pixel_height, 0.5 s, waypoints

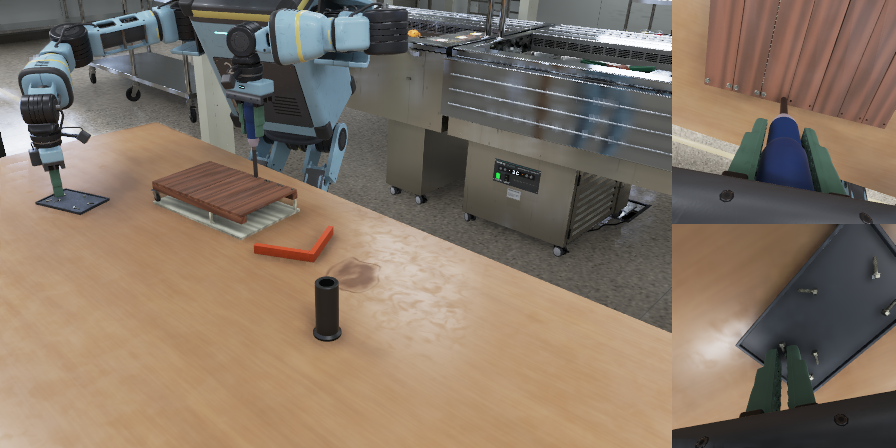R -695 599 1408, 0 100 0, 50 0 -87, 8. L -199 440 1395, 1 100 -1, -79 1 61, 34. Base. Camera 619, 0 44 90, 100 0 0

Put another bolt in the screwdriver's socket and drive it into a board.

R058192015500500500501 L252132172500500500486 B500500500
